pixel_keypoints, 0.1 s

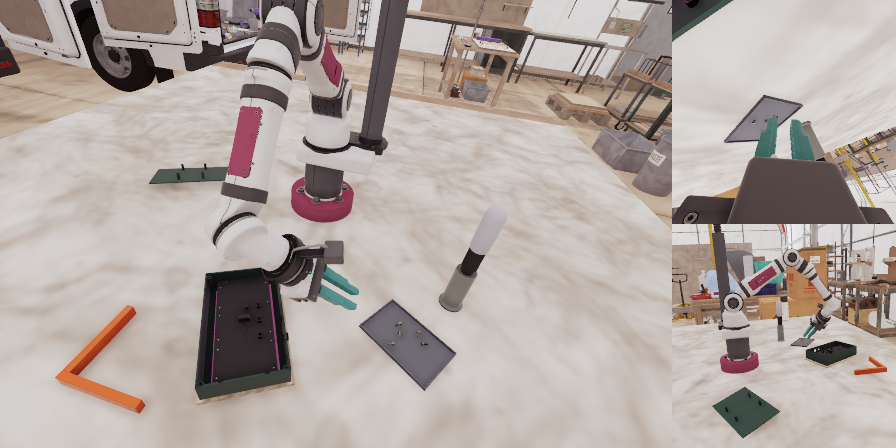R 24 126 530, 59 48 65, 20 -87 46, 14. Camera 1258, 10 -78 -62

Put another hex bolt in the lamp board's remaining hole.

R489582544539636504539608514
